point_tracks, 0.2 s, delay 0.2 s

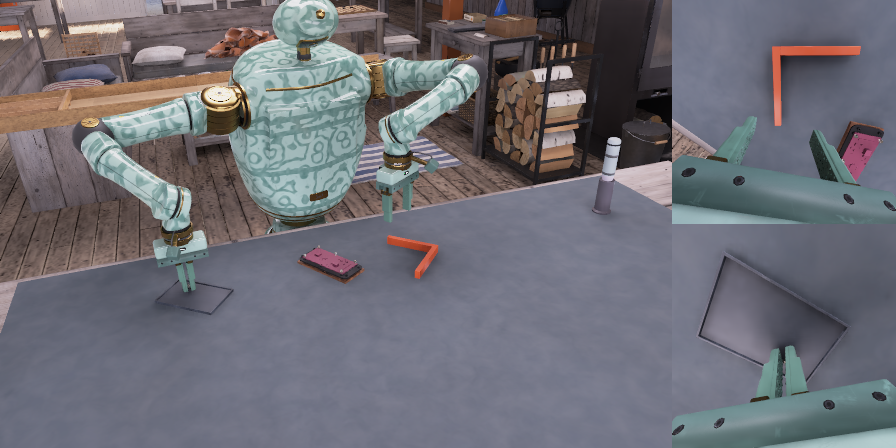R -339 140 1326, 6 88 46, -93 21 -29, 6. L 151 -32 1413, 5 88 47, -65 38 -65, 68. Base. Camera 1503, -5 -88 -47
0: (178.0, 238.2, 1.271)
1: (193.3, 282.4, 1.330)
2: (181.8, 285.1, 1.323)
10: (396.8, 164.3, 1.356)
11: (385.9, 216.6, 1.384)
12: (406.9, 203.3, 1.442)
base: (0.000, 0.000, 0.000)

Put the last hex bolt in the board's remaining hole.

0: (177.4, 236.2, 1.268)
1: (192.1, 280.8, 1.327)
2: (181.9, 283.2, 1.320)
10: (396.9, 164.3, 1.356)
11: (385.9, 216.6, 1.384)
12: (407.0, 203.3, 1.442)
